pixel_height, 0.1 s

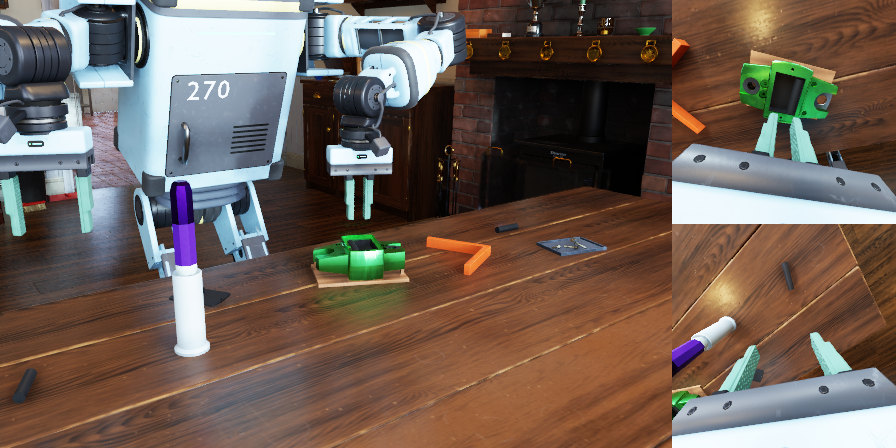R -364 220 772, 0 100 0, -99 0 -15, 72. L 40 294 1103, -1 100 0, -99 -1 -16, 19. Base. Camera 405, 0 28 96, 100 0 0

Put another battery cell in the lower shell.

L361211111500496500511 B500500500
